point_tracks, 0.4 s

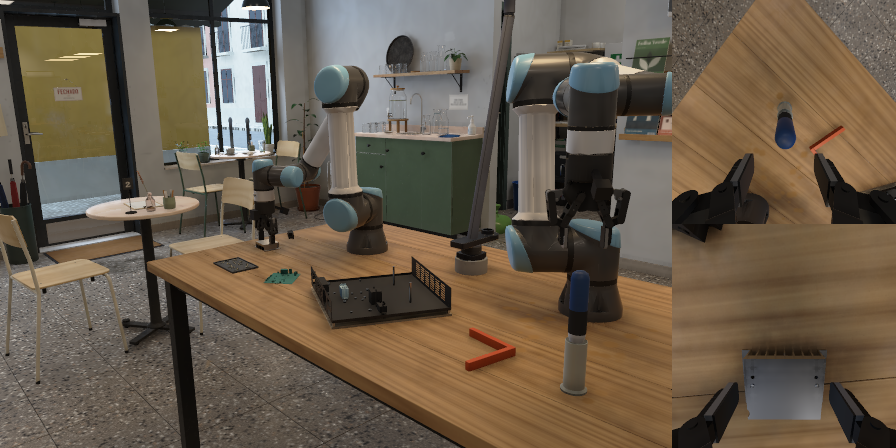R -259 58 2183, 3 98 22, 55 17 -82, 85. L 441 22 1037, 4 97 22, -99 0 15, 60. Camera 567, -3 -97 -22
0: (263.8, 206.9, 2.156)
1: (259.5, 235.8, 2.226)
2: (272.1, 241.2, 2.139)
10: (587.6, 168.3, 1.010)
11: (559.9, 235.5, 1.043)
12: (607.3, 235.6, 1.031)

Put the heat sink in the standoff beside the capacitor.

0: (264.2, 210.0, 2.159)
1: (259.8, 238.8, 2.228)
2: (272.4, 244.3, 2.142)
10: (587.7, 168.3, 1.010)
11: (559.9, 235.5, 1.043)
12: (607.3, 235.6, 1.031)
